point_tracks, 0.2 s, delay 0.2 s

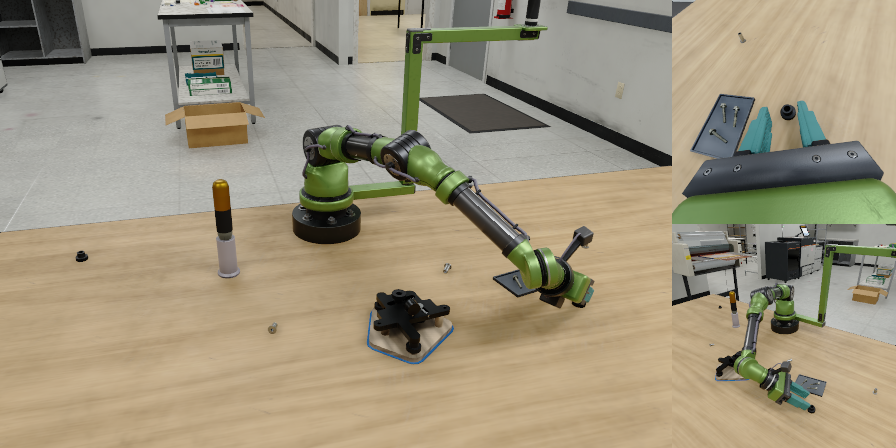R 459 126 1092, 60 25 76, 69 32 -65, 38. Camera 1404, 0 -89 -45
0: (555.1, 277.7, 1.001)
1: (559.7, 282.7, 1.111)
2: (588.8, 294.5, 1.074)

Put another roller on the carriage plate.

0: (556.9, 278.8, 1.003)
1: (561.3, 283.6, 1.113)
2: (590.4, 295.5, 1.076)
